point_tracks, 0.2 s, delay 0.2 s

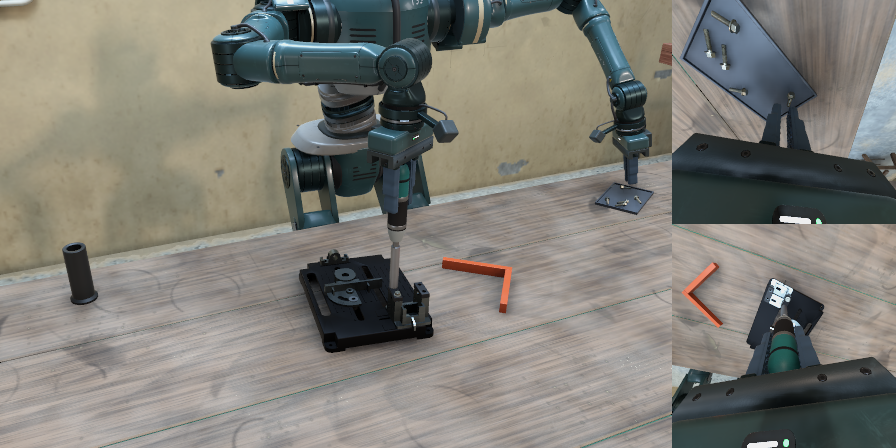R 96 -37 990, 0 89 45, -61 36 -71, 30. L 723 -114 1581, 22 88 43, 4 -45 89, 10. Base. Camera 655, 0 -89 -45
0: (401.0, 124.0, 0.936)
1: (406.0, 193.9, 1.008)
2: (388.4, 204.6, 0.972)
10: (628.9, 130.7, 1.530)
11: (627.8, 174.3, 1.594)
12: (632.4, 179.0, 1.568)
base: (0.000, 0.000, 0.000)

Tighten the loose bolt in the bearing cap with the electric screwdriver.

0: (400.1, 127.8, 0.937)
1: (400.1, 200.5, 0.998)
2: (393.0, 204.9, 0.984)
10: (629.0, 130.8, 1.529)
11: (627.9, 174.4, 1.594)
12: (632.4, 179.1, 1.567)
